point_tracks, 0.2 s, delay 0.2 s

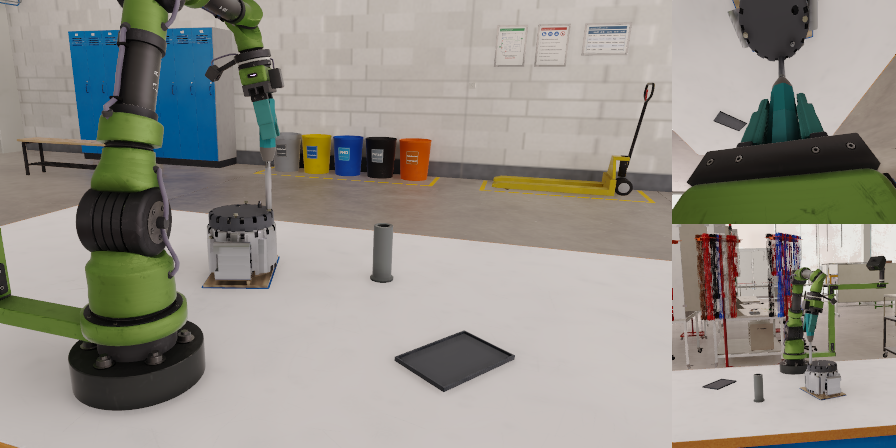R -130 -182 1014, 20 95 23, 4 -24 97, 36. Camera 383, 1 -97 -26
0: (254.7, 68.7, 0.986)
1: (266.7, 131.9, 0.987)
2: (271.3, 129.9, 1.041)

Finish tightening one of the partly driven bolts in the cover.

0: (243.3, 57.9, 1.005)
1: (256.4, 119.5, 1.023)
2: (258.3, 119.1, 1.043)
